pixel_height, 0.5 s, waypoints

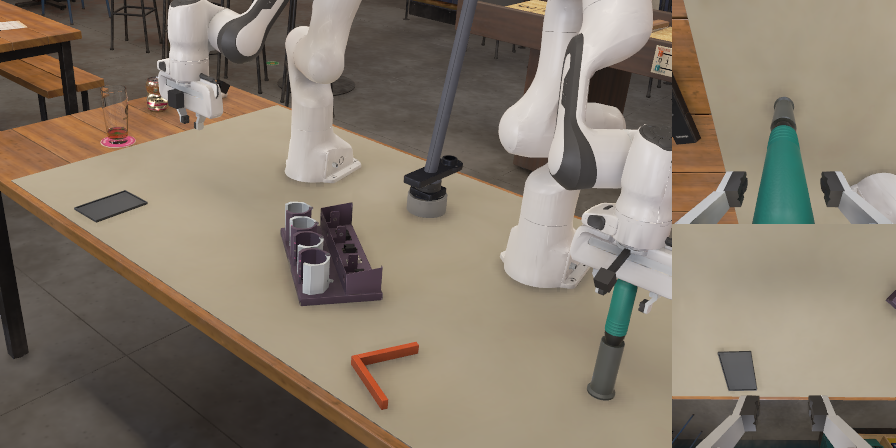R -316 659 1769, -1 100 0, 72 1 -70, 40. L 501 689 1104, -1 100 -2, -72 1 70, 62. Camera 888, 2 46 89, 100 -4 0

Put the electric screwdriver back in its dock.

L627275236
